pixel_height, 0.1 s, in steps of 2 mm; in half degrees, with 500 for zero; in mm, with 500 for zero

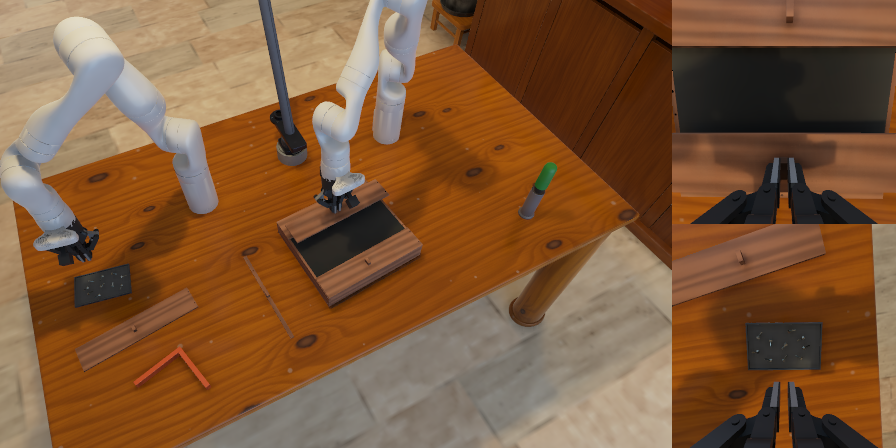R -645 1070 662, 0 100 0, -95 0 -30, 8. L 5 1082 833, 1 100 0, -84 0 -54, 7. Camera 1966, 0 82 58, 100 -1 0

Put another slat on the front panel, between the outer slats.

R082253448500500500501 L333206439500501501493
